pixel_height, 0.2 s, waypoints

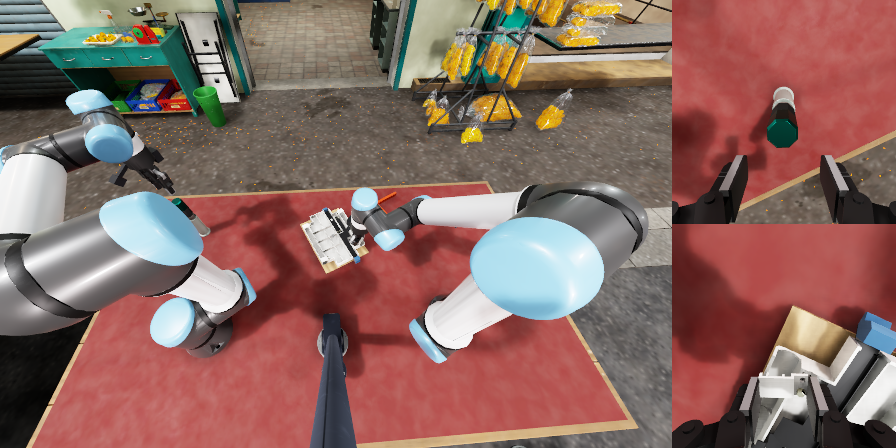R 95 791 465, 4 99 10, -61 10 -78, 35. L -587 559 531, -1 100 -1, -90 0 44, 55. Camera 852, 0 83 56, 100 0 0

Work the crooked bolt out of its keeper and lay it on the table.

R358237061500500499515 L162185294500500500500
